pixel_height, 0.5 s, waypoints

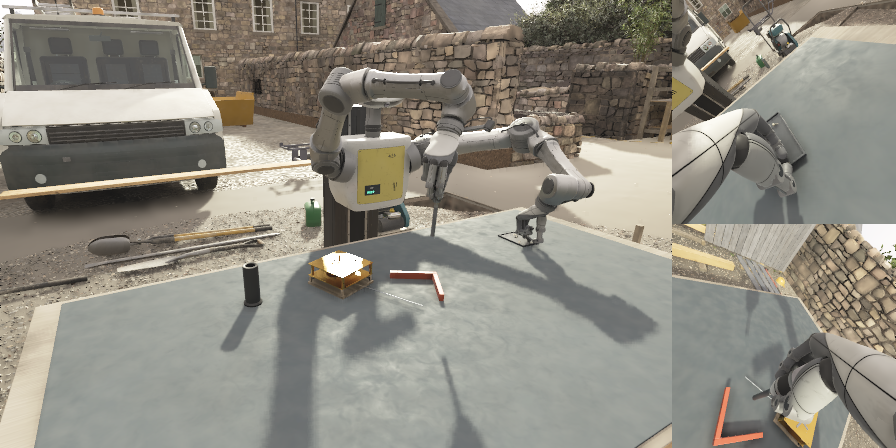R 252 274 999, -6 99 9, -53 5 -85, 21, tips 16 32 133, 26 69 134, 8 70 134, -11 46 61. L 667 538 1320, 6 99 -10, 36 -12 -93, 1, tips 18 -38 123, 19 -64 124, 7 -47 78, -11 -43 70. Base. Camera 549, 0 33 94, 100 1 0

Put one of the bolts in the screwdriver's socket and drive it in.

R437188284500500500485t490524492i498491497m500492497r500500500 L531240014500500500501t500500500i500501500m500500503r500500501 B500500500
